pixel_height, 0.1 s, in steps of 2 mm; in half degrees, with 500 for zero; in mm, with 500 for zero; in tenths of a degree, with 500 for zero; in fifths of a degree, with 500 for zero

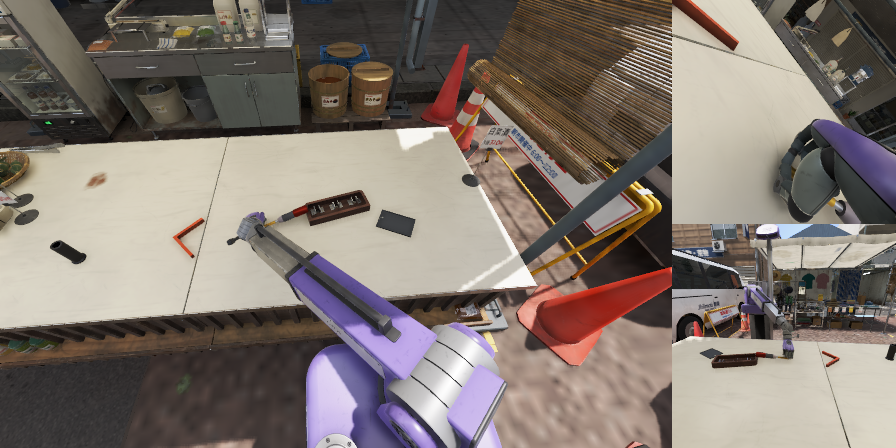R -322 897 617, 9 99 14, -38 -10 92, 0, tips 18 43 103, 20 52 101, 7 32 74, -8 29 67, -17 31 60. Base. Head -5 54. Camera 1653, 0 81 59, 100 0 0

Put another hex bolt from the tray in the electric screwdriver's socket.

R258230378488504491501t500502498i500499499m500500500r499500498l501500501 B500500500
